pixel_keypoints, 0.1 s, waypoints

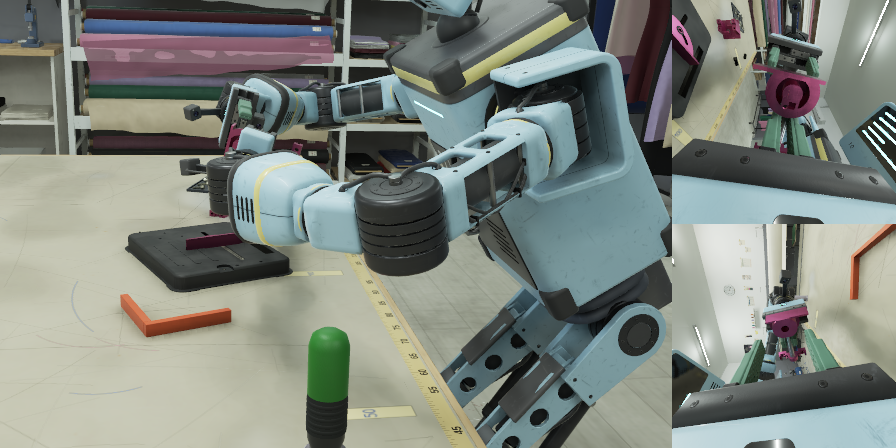R -162 -154 1372, 14 37 -92, -29 90 32, 56. L -117 -116 1308, 11 -30 95, 29 -90 -32, 10. Base. Camera 488, 4 -96 -28

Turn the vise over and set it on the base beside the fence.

R402340492 L411418500429383501426401498
